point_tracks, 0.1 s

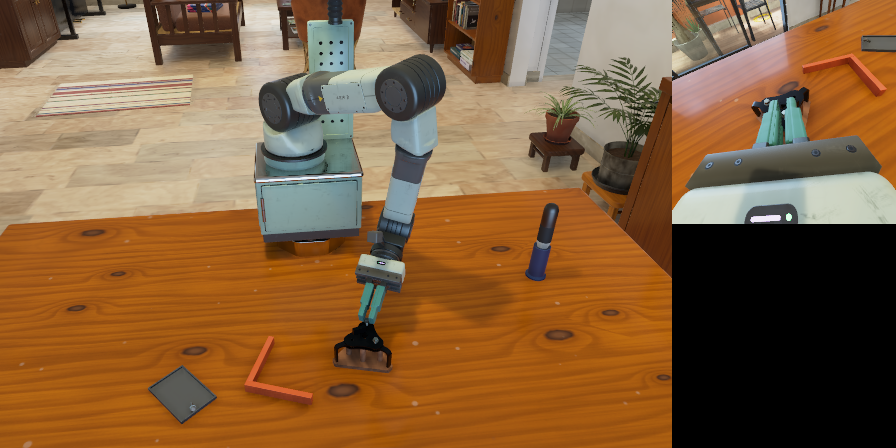R 63 182 1063, -31 81 -49, -94 -19 28, 11. Camera 817, -1 -84 -55
0: (382.3, 262.8, 1.122)
1: (373.8, 315.3, 1.058)
2: (359.3, 311.7, 1.067)

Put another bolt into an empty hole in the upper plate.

0: (381.8, 263.8, 1.123)
1: (370.8, 315.7, 1.061)
2: (361.3, 313.3, 1.067)
